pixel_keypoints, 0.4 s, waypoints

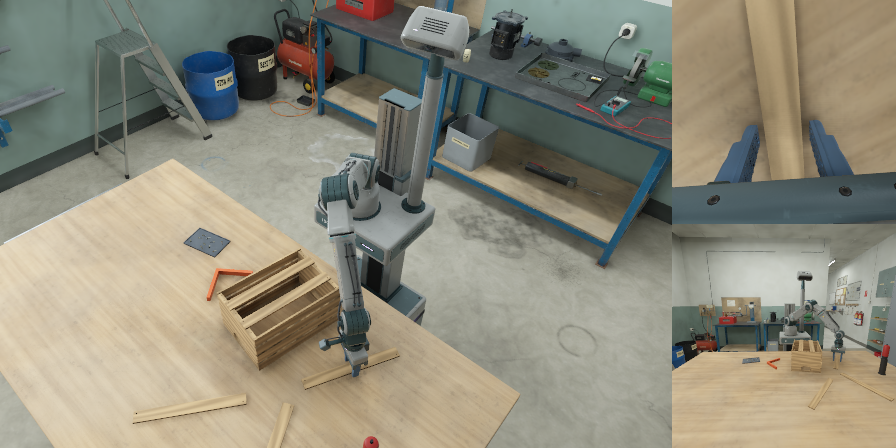R 48 425 1503, -2 73 68, -37 -64 68, 46. Base. Camera 1351, 2 -73 -68

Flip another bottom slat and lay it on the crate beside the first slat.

R516675501516715510513703492 B500500500
